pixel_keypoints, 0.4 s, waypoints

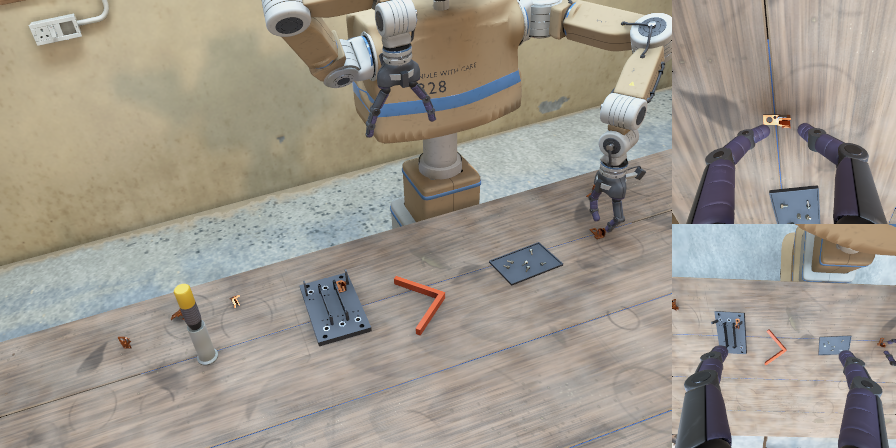R 144 -223 1308, 12 78 61, 95 -26 16, 126, tips 0 -74 146, 0 74 147. L 672 -7 1485, 12 79 61, 27 56 -78, 32, tips 0 24 146, 0 -24 147. Base. Camera 1025, -12 -78 -61

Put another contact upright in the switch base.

R561273500533361500594337500 L770449512769517510755496514i500500500 B500500500
